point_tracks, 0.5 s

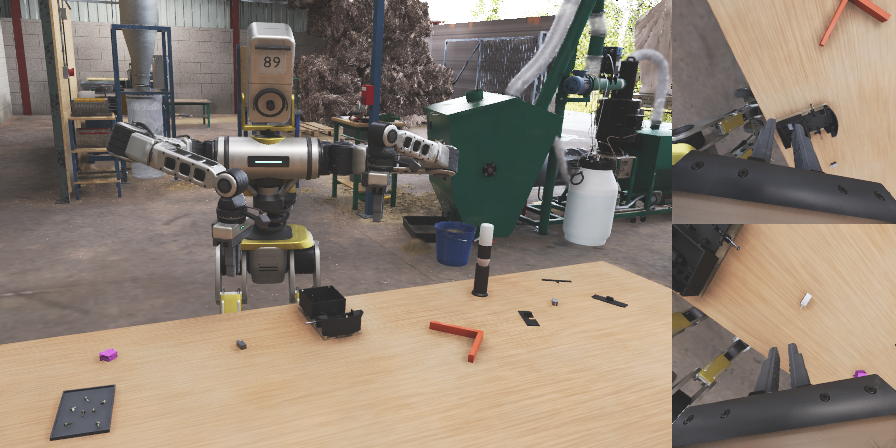R -242 107 1322, -3 96 29, -23 27 -93, 14. L 108 -21 1446, -4 96 29, -21 27 -94, 24. Base. Camera 643, 3 -96 -28
0: (231.1, 219.6, 1.288)
1: (235.0, 266.1, 1.338)
2: (229.2, 271.0, 1.307)
10: (379.7, 168.8, 1.412)
11: (375.8, 217.0, 1.425)
12: (378.1, 212.6, 1.467)
base: (0.000, 0.000, 0.000)

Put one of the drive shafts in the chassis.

0: (232.1, 262.7, 1.277)
1: (239.6, 309.2, 1.321)
2: (226.9, 312.9, 1.300)
10: (379.7, 168.8, 1.412)
11: (375.8, 217.0, 1.426)
12: (378.3, 212.5, 1.467)
